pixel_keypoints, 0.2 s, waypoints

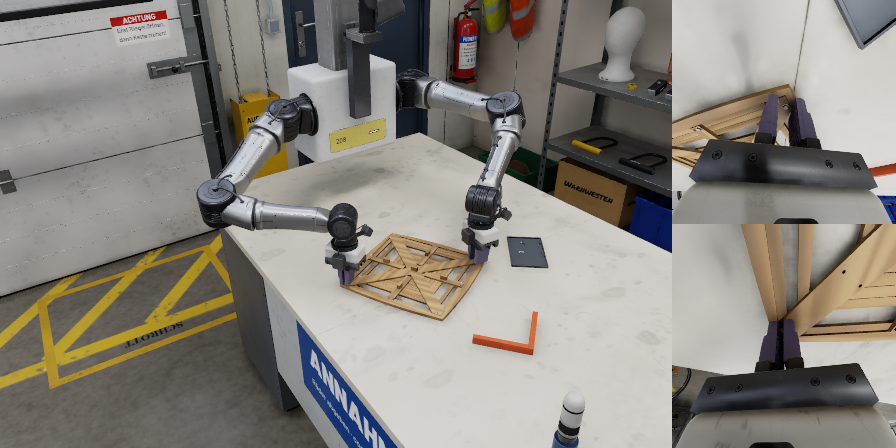R 29 143 1473, 7 86 50, 89 18 -42, 5. L 389 88 1520, 6 86 51, 40 45 -80, 17. Base. Camera 896, -6 -86 -51

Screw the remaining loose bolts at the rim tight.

R508521500505575502517580499 L643490501 B500500500
